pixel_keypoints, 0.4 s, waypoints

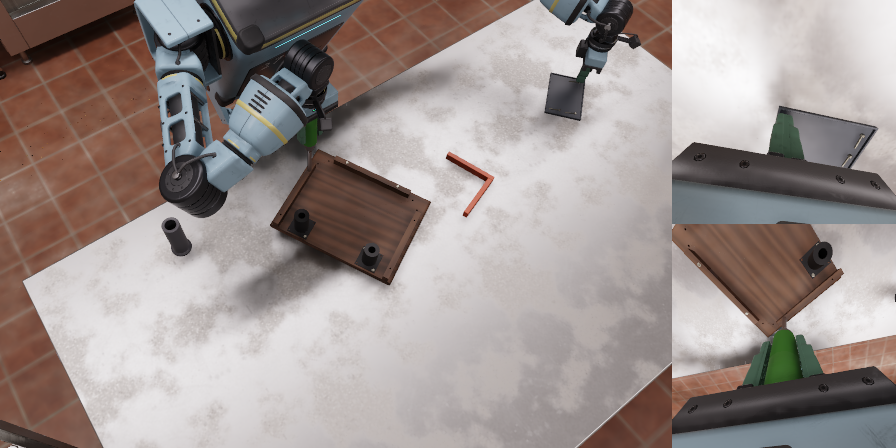R -56 -196 1233, -3 46 89, -81 50 -29, 33. L 678 -405 1576, -1 48 87, -28 84 -47, 0. Base. Camera 1961, 1 -48 -88

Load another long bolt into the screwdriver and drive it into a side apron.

R472305498477359493469365501 L758237496 B500500500
